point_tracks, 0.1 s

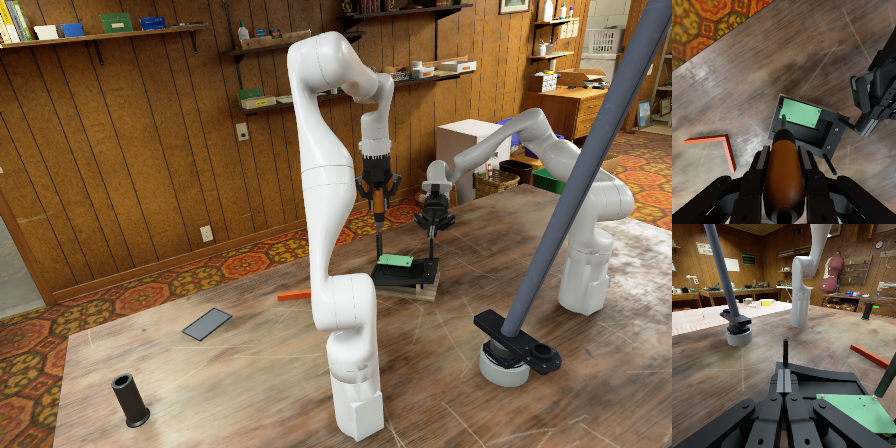R 282 21 1187, -27 62 -73, -95 -5 31, 0. L 120 -61 1146, 9 89 44, 99 -6 -8, 30. Camera 708, -9 -89 -44
0: (435.1, 206.0, 1.274)
1: (434.9, 230.6, 1.183)
2: (427.9, 230.1, 1.190)
10: (375.4, 160.4, 1.092)
11: (386.5, 200.6, 1.144)
12: (368.7, 201.8, 1.148)

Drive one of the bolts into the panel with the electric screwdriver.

0: (435.1, 206.9, 1.277)
1: (434.7, 231.8, 1.187)
2: (427.7, 231.4, 1.193)
10: (375.4, 160.1, 1.092)
11: (381.2, 200.7, 1.144)
12: (374.0, 201.2, 1.146)
